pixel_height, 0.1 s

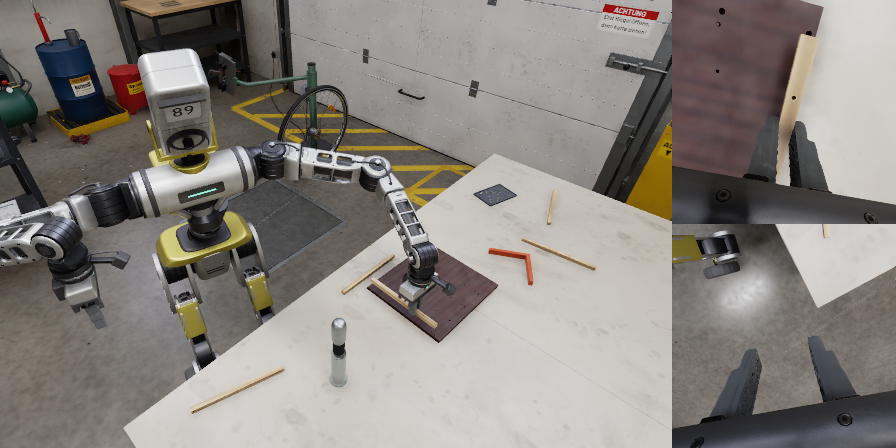R -492 704 568, 0 100 0, 49 0 -87, 44. L 227 960 792, 0 100 0, -73 0 -68, 11. Base. Camera 1011, 0 63 77, 100 0 0

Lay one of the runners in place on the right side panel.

L412311035500500500489 B500500500
